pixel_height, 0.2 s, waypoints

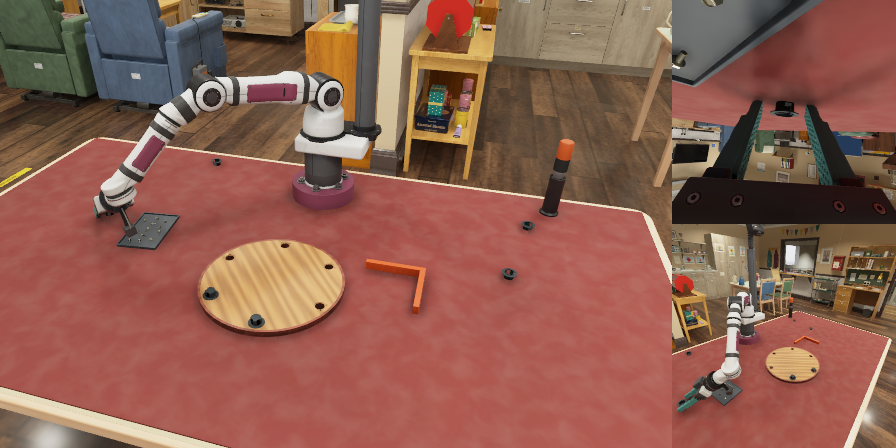R -571 709 1157, -45 61 65, -82 0 -57, 48. Camera 724, 1 54 84, 100 -1 0

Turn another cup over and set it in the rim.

R109210015500500500496
